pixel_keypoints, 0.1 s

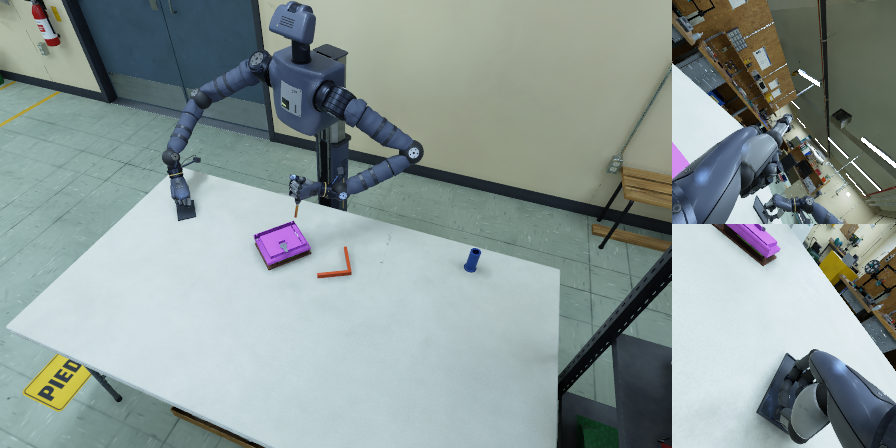R -658 -86 1868, -2 67 75, 37 70 -61, 0, tips 18 39 106, 19 52 108, 7 45 63, -10 43 56, -22 42 51. L -187 -182 1589, -84 -51 18, 46 -52 71, 0, tips 65 -95 80, 22 -32 65, 5 -29 62, -11 -28 62, -28 -38 71. Base. Camera 2042, 0 -70 -71

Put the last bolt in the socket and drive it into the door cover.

R347441499353468499354472499t501504498i501496498m500500501r500500500l501499500 L476451499452426500449429500t498499500i500497497m500496496r500498496l500500497 B500500500
